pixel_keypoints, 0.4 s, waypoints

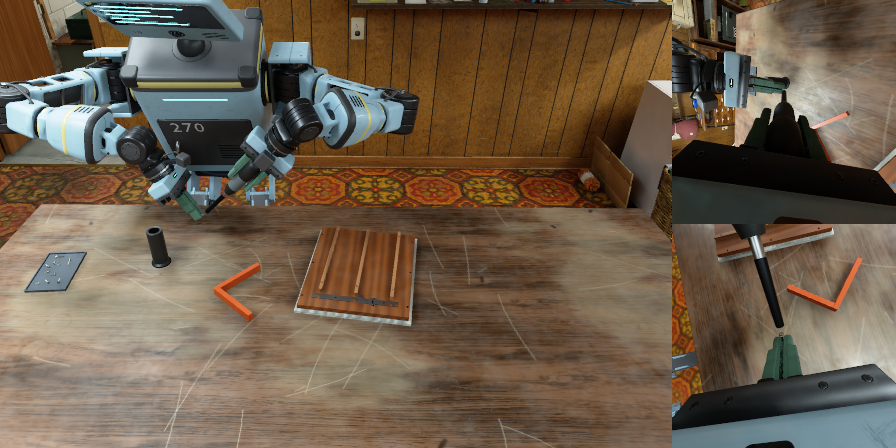R -334 -25 1253, 52 73 44, -10 57 -82, 2. L -215 -102 1183, -70 55 46, 71 62 34, 36. Base. Camera 1587, 0 -83 -56

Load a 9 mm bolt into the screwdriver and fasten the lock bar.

R330421494365477492363482497 L439383500408435495401426505 B500500500
